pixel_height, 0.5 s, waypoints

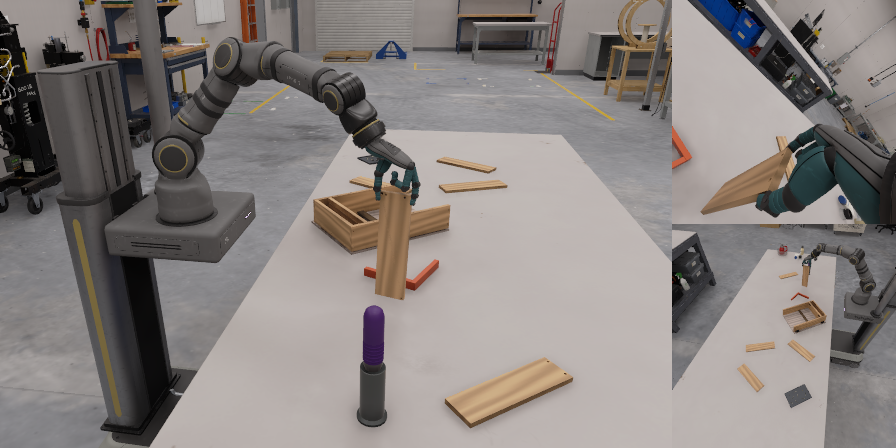R 111 355 947, -2 100 -4, 91 0 -41, 36, tips 12 6 105, 12 72 105, 5 38 53. Base. Camera 607, 0 40 92, 100 1 0

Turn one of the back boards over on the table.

R400198252504537498485t500511499i501488499m500500500
